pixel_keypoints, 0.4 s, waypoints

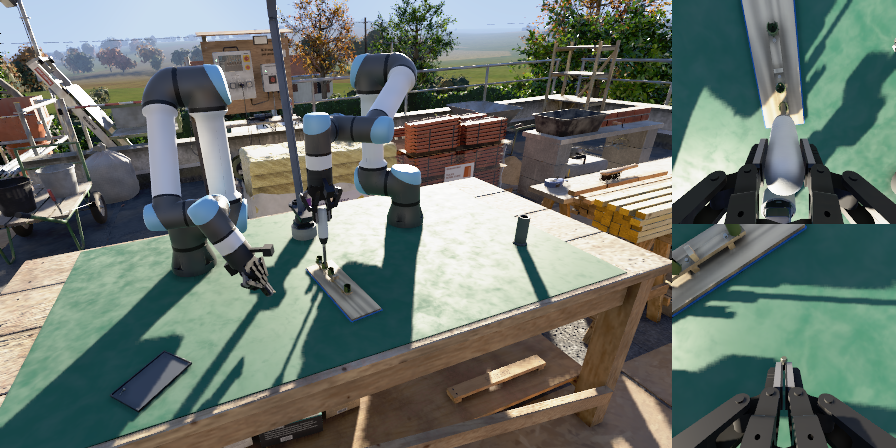R -195 179 1051, 52 78 34, -14 47 -87, 2. L -43 -29 1148, 4 91 41, -94 18 -30, 31. Camera 676, -5 -90 -43

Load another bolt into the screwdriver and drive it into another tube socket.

R438533562468566563468569570 L483430502479488502492485500
